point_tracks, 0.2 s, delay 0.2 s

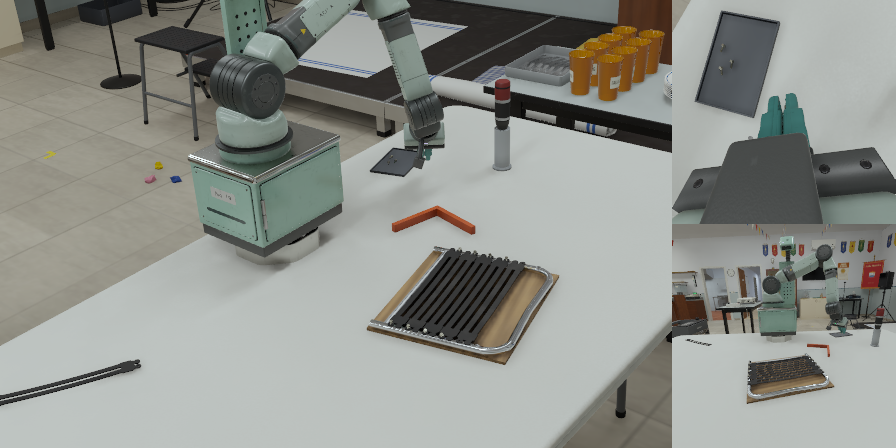R 218 -173 2276, 9 37 93, 100 -4 -8, 6. Camera 1006, -8 -88 -47
0: (423.1, 130.4, 2.165)
1: (418.1, 153.0, 2.277)
2: (428.7, 152.5, 2.275)

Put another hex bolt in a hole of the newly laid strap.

0: (440.5, 137.4, 2.103)
1: (449.3, 160.0, 2.210)
2: (458.5, 161.3, 2.200)
